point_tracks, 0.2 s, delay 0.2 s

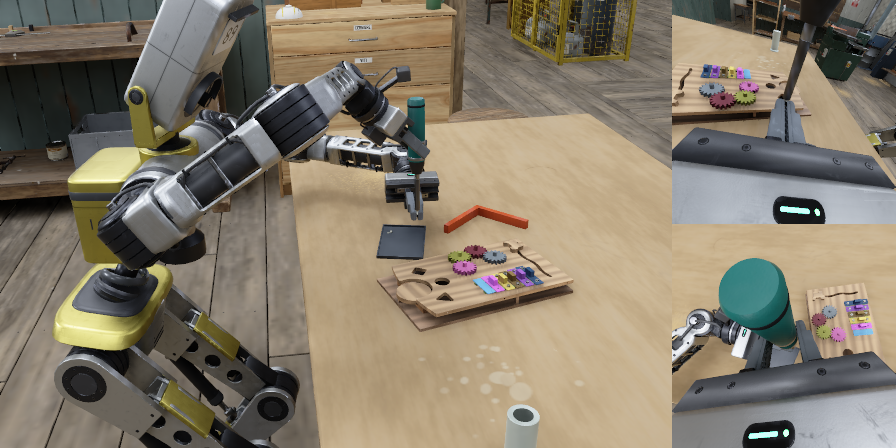R 155 -145 1342, 68 50 54, 42 33 -84, 33. L 163 -22 1406, 2 59 -81, -100 4 1, 2. Base. Camera 691, -4 -90 -43
0: (375.1, 111.3, 1.277)
1: (408.7, 144.3, 1.364)
2: (423.0, 150.9, 1.320)
10: (409.4, 180.1, 1.503)
11: (410.3, 212.3, 1.406)
12: (421.1, 211.9, 1.406)
base: (0.000, 0.000, 0.000)

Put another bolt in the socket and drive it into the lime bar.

0: (375.3, 114.4, 1.280)
1: (412.8, 149.4, 1.354)
2: (418.6, 152.0, 1.336)
10: (409.3, 179.5, 1.502)
11: (410.7, 211.3, 1.405)
12: (420.6, 210.8, 1.404)
